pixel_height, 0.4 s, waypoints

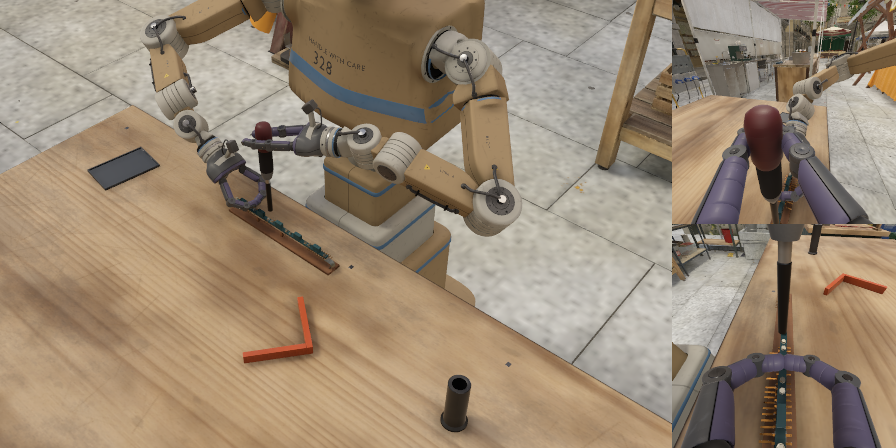R -186 1122 1307, 64 50 -58, -67 0 -74, 0, tips 0 -6 130, 0 5 130. L -164 928 1309, -90 14 41, 41 -2 91, 13, tips 0 -8 150, 0 -37 157. Base. Camera 1178, -1 67 74, 100 1 0

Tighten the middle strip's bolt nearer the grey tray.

R258205056t500502498i500495497 L261135244500500500488t507451459i493562483 B500500500
